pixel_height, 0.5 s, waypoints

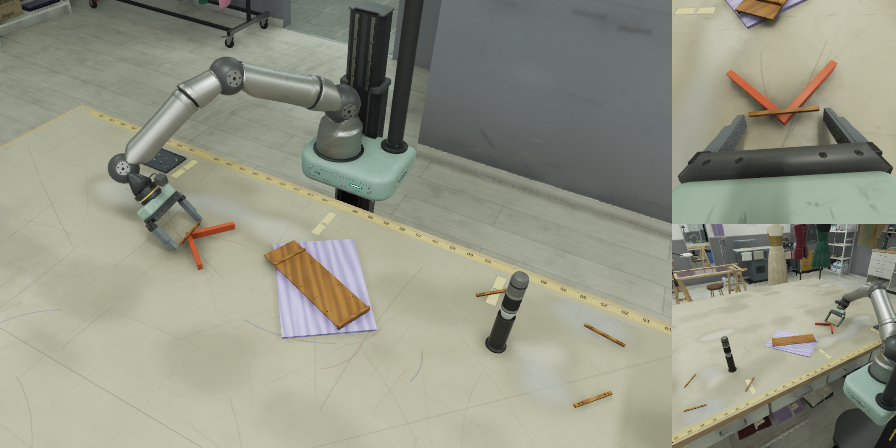R -350 1005 1135, 67 70 -25, -35 0 -94, 110. Base. Camera 1030, 3 65 76, 100 -5 0

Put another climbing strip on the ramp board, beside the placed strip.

R185229032500500500477 B500500500
